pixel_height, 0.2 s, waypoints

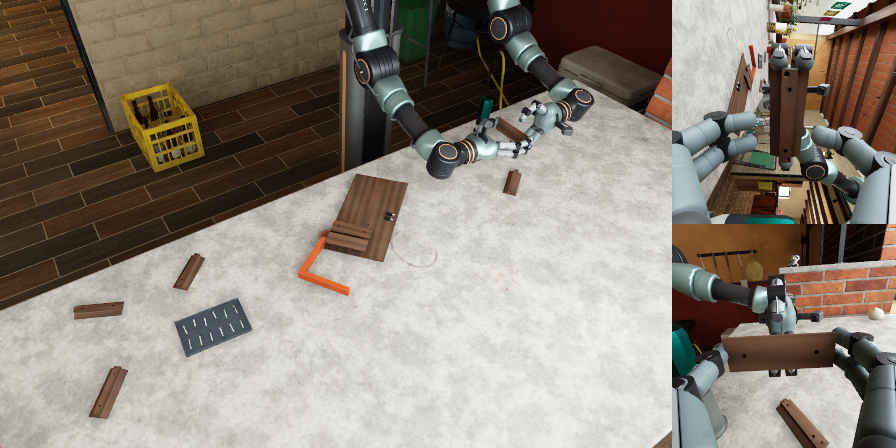R 461 782 1128, 85 1 52, 52 1 -85, 98, tips 0 -62 145, 12 53 147, -12 53 146. L 479 786 1145, -85 0 -53, 0 -100 0, 47, tips 0 33 129, 12 -31 130, -12 -32 130. Base. Camera 964, 0 70 71, 100 0 0

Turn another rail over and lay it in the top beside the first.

R510132182500500500485t500514501i500490500m500489500 L518129177500500500501t500500500i500499500m500500501 B500500500
